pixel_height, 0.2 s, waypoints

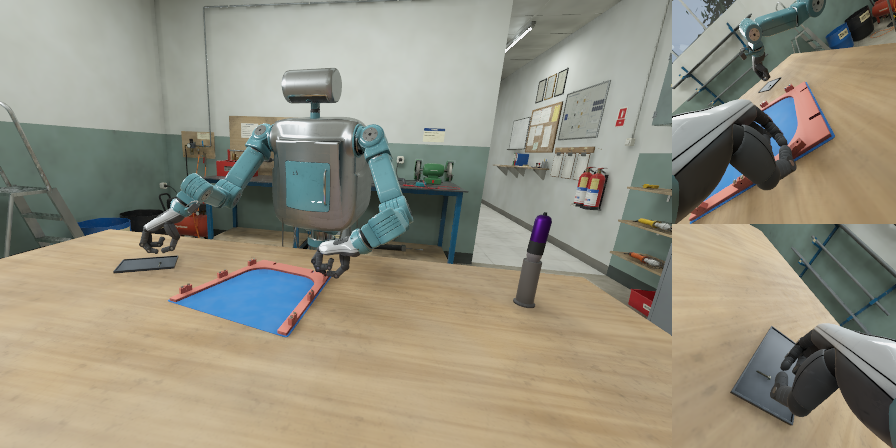R -502 322 849, 1 100 -9, -96 -1 -26, 0, tips 18 37 106, 19 58 108, 7 43 74. L -14 329 753, -22 96 15, 96 25 -16, 0, tips 18 -41 106, 18 -57 108, 7 -45 63. Base. Camera 353, 1 24 97, 100 -4 0

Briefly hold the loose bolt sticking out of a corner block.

R160253031500500499500t500500500i499500499m500500500 L324276023503484498500t503484489i504517489m500500500 B500499500
